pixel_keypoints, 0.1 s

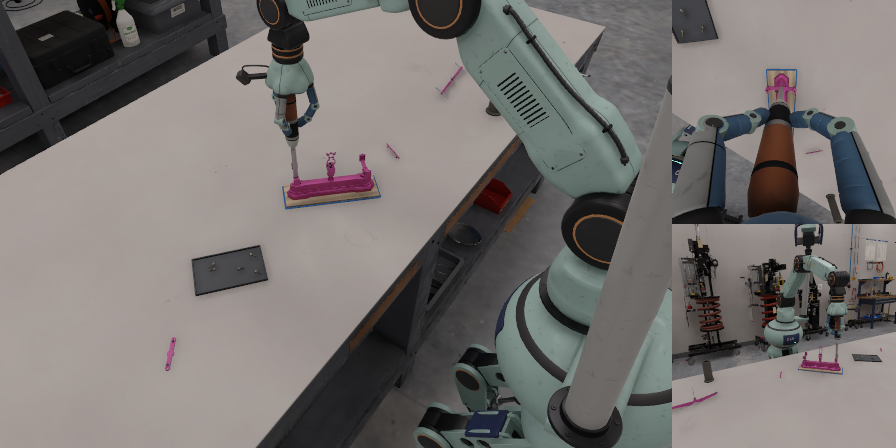R -92 -215 1071, -1 69 72, 34 -68 65, 22, tips 0 -27 145, 14 6 143, -12 7 143. Base. Camera 836, -1 -69 -73

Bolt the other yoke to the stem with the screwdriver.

R453277507454358511459348502t500529484i475484481m519481484
